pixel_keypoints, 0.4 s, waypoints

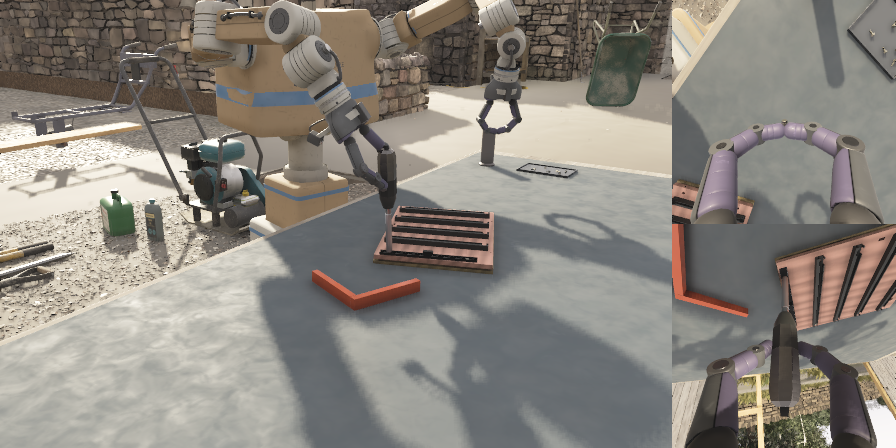R 86 -79 1052, 56 81 17, 45 -47 76, 22, tips 0 -18 145, 0 20 146. L 415 -233 1579, -2 86 52, 99 -4 12, 0, tips 0 8 129, 0 -6 130. Base. Camera 1196, 0 -95 -33

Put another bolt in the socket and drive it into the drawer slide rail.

R510345501545436506551427496t500532482i500456472 L665299500662365500653366500t500497498i500507496 B500499500
